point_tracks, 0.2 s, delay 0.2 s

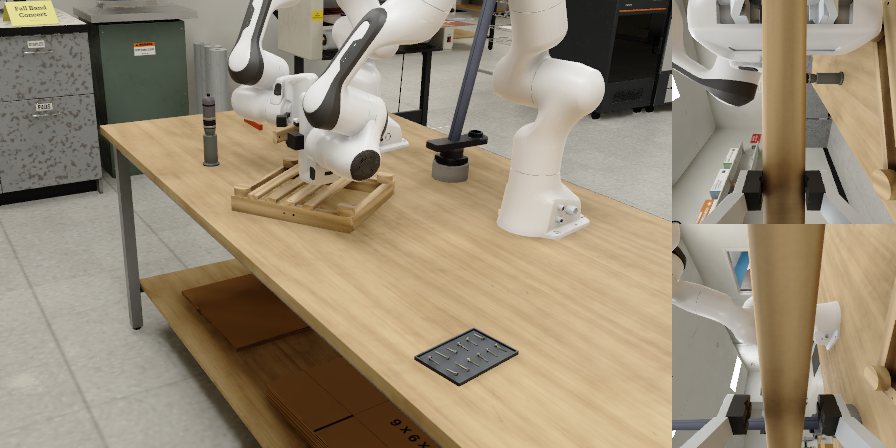R -25 -262 1818, 83 22 -52, -2 93 38, 46. L -86 -212 1694, -52 -34 79, -2 92 38, 28. Camera 658, 3 -92 -38
0: (286.3, 109.5, 1.880)
1: (325.1, 103.4, 1.805)
2: (324.8, 129.6, 1.830)
10: (323.8, 144.0, 1.600)
11: (297.4, 140.7, 1.703)
12: (297.4, 120.4, 1.685)

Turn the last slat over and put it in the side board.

0: (288.8, 110.3, 1.876)
1: (327.6, 112.3, 1.809)
2: (327.5, 122.6, 1.819)
10: (323.9, 144.0, 1.600)
11: (297.4, 134.8, 1.698)
12: (297.4, 126.3, 1.690)
